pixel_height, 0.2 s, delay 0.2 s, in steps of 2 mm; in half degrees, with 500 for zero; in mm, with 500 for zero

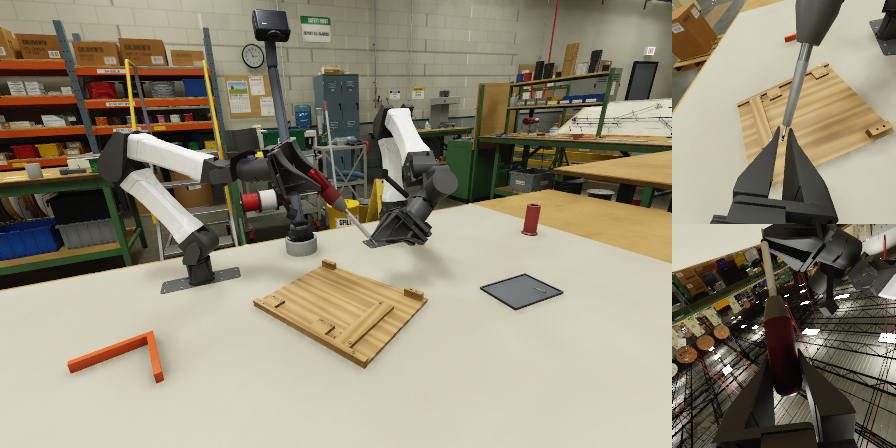R -41 136 656, 90 -8 -43, 40 -23 89, 35. L 76 260 645, -64 57 -52, -34 39 85, 11. Camera 1161, -2 33 94, 100 5 0

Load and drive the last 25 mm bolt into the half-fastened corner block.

R319183513500500501490 L377235451501500499500
